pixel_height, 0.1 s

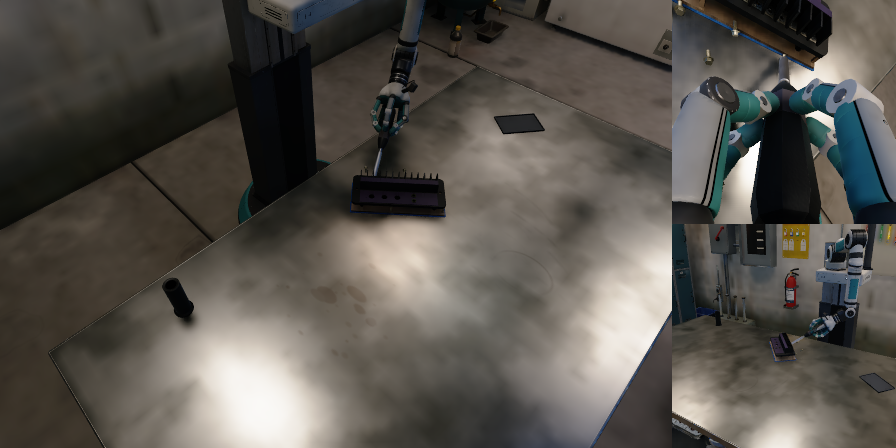R 148 875 1129, -26 54 -80, -86 24 45, 26, tips 0 -20 144, 20 -6 145, 13 17 145, -13 18 145, -20 -7 145. Base. Camera 973, -1 76 65, 100 1 0

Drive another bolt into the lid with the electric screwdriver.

R385129097500500500485t499521486i466522468m476467464r532473465l531505480 B500500500
